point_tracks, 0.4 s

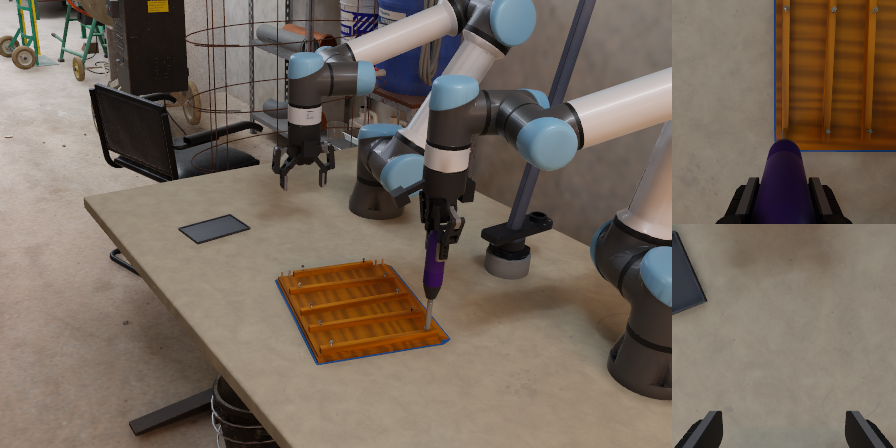R -76 -96 1695, -4 90 43, 95 -10 30, 83. L 181 35 1297, -4 90 43, -32 -42 85, 36. Camera 1547, 4 -90 -43
0: (303.2, 132.5, 1.644)
1: (280.9, 183.6, 1.680)
2: (323.3, 179.8, 1.711)
10: (443.0, 180.0, 1.245)
11: (429.4, 235.5, 1.321)
12: (443.1, 249.4, 1.273)

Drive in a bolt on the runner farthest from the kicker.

0: (303.2, 132.5, 1.644)
1: (280.9, 183.6, 1.680)
2: (323.2, 179.8, 1.711)
10: (442.9, 182.2, 1.248)
11: (430.3, 238.8, 1.319)
12: (441.6, 250.2, 1.280)
